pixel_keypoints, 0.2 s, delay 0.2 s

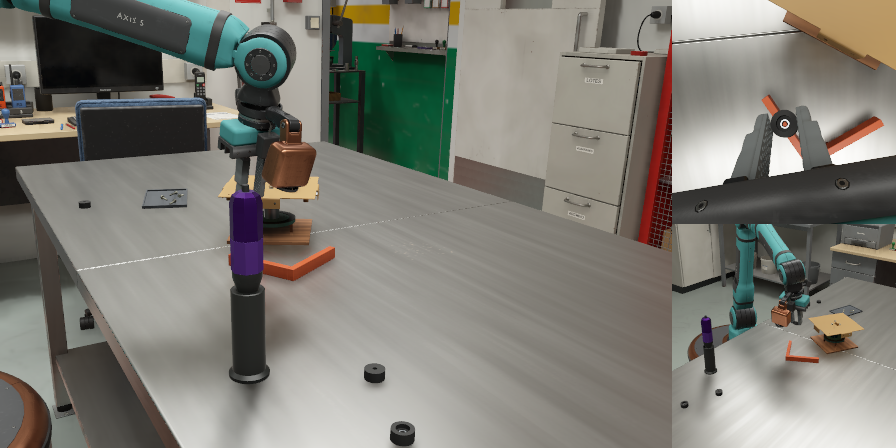R -142 -55 1095, -17 87 47, 78 -18 60, 24. Base. Camera 398, 2 -96 -29

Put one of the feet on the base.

R415344550392425572402423558 B500500500
